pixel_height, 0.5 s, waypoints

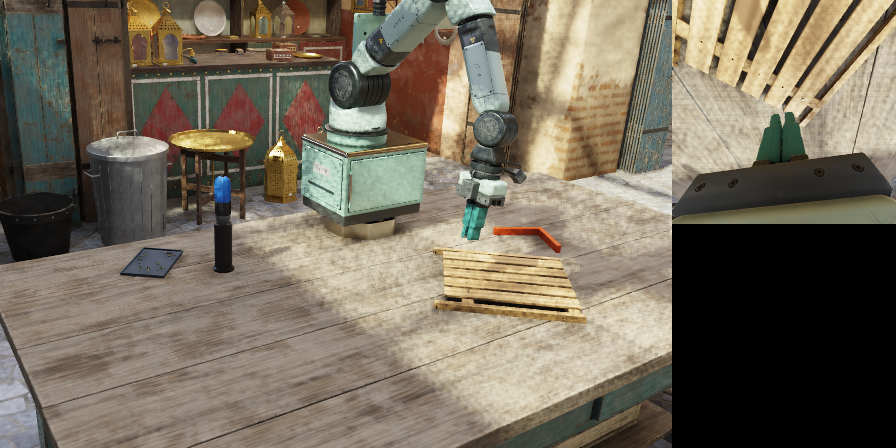R 307 511 1366, -13 99 -8, 56 1 -83, 6. Camera 645, 2 35 94, 100 -4 0

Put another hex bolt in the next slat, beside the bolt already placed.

R466263064500500500494
